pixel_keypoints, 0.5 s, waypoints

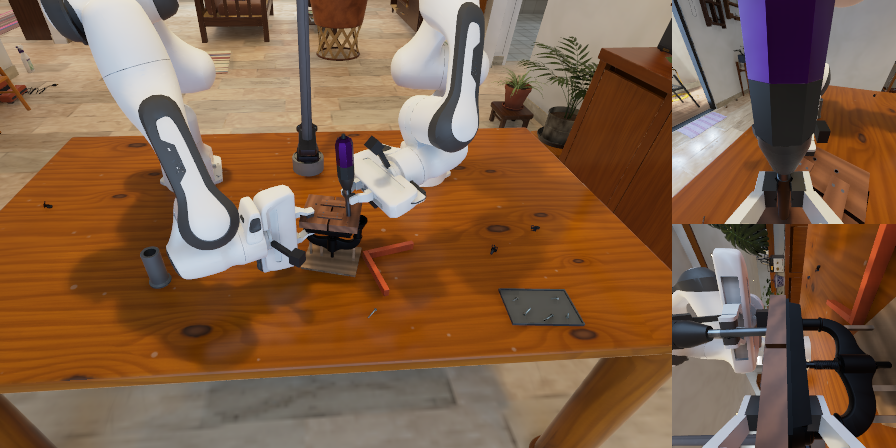R -60 -5 858, 89 -28 37, -1 78 63, 33. L 31 -60 819, -87 42 -26, -47 -56 68, 11. Camera 669, 1 -78 -63

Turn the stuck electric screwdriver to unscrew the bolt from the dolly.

R419520500471491512471501488 L560423500510451495514459503
